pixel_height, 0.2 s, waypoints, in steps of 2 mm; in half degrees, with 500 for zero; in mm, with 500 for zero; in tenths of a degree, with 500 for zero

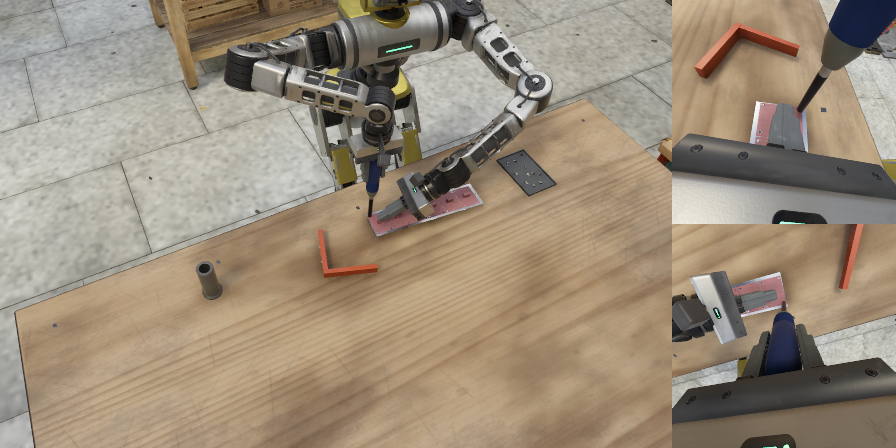R 93 939 854, 0 100 0, -94 0 -35, 32. L 125 1078 835, -81 54 -23, -27 0 96, 0. Base. Camera 1876, 0 80 60, 100 0 0

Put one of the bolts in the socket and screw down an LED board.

R372173467500500500468 L382216397501500499500
